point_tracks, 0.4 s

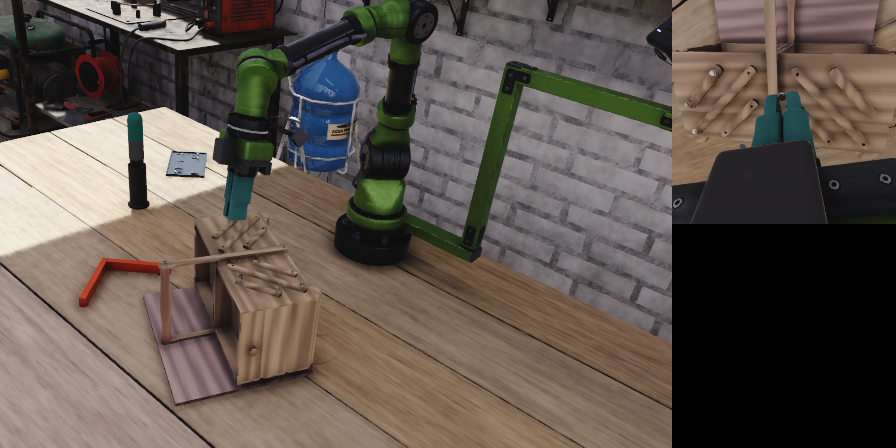R -162 -21 984, -19 94 27, -58 -33 75, 6. Camera 708, 12 -87 -49
0: (245.7, 136.6, 0.952)
1: (238.0, 212.6, 0.975)
2: (230.6, 207.5, 0.994)

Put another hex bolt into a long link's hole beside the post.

0: (258.7, 157.2, 0.935)
1: (243.1, 232.9, 0.954)
2: (234.7, 228.3, 0.966)
